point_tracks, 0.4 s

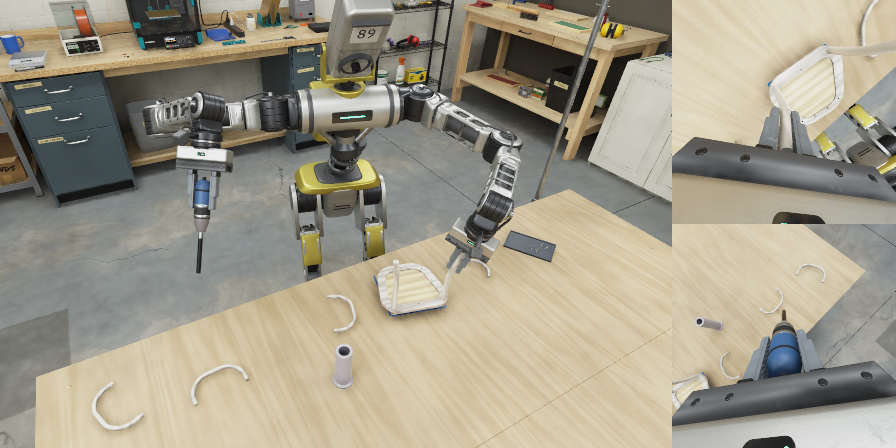R -295 -45 965, -9 99 9, -99 -9 9, 35. L 304 106 1113, -23 69 68, -82 -52 25, 14. Base. Camera 907, 2 -80 -60
0: (204.8, 147.8, 0.955)
1: (213.5, 203.6, 0.963)
2: (189.6, 201.4, 0.967)
10: (475.6, 232.6, 1.031)
11: (448.3, 260.9, 1.117)
12: (460.3, 268.2, 1.108)
base: (0.000, 0.000, 0.000)

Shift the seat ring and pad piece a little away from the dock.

0: (204.8, 147.2, 0.955)
1: (211.3, 202.9, 0.963)
2: (191.8, 201.1, 0.967)
10: (475.9, 234.3, 1.033)
11: (450.8, 263.7, 1.117)
12: (457.7, 268.0, 1.113)
base: (0.000, 0.000, 0.001)
